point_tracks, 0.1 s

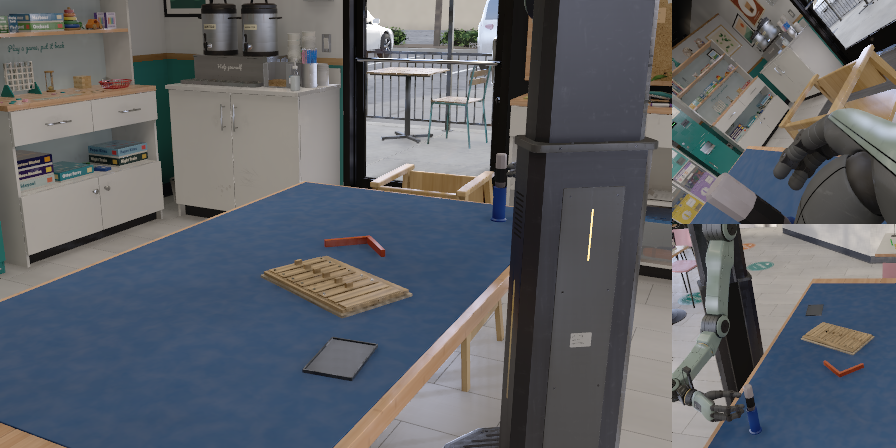R 541 -156 2264, -98 18 2, -2 -20 98, 56, tips 19 19 148, 31 93 150, 8 94 150, -13 48 79. Base. Camera 637, -1 -96 -28
0: (553.4, 164.0, 2.261)
1: (517.3, 173.0, 2.226)
2: (511.0, 169.6, 2.301)
3: (0.019, 0.019, 0.148)
4: (0.031, 0.093, 0.150)
5: (0.008, 0.094, 0.150)
6: (-0.013, 0.048, 0.079)
base: (0.000, 0.000, 0.000)

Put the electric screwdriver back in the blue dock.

0: (558.9, 163.9, 2.262)
1: (522.9, 173.1, 2.227)
2: (516.4, 169.7, 2.301)
3: (0.019, 0.020, 0.148)
4: (0.031, 0.094, 0.150)
6: (-0.014, 0.048, 0.079)
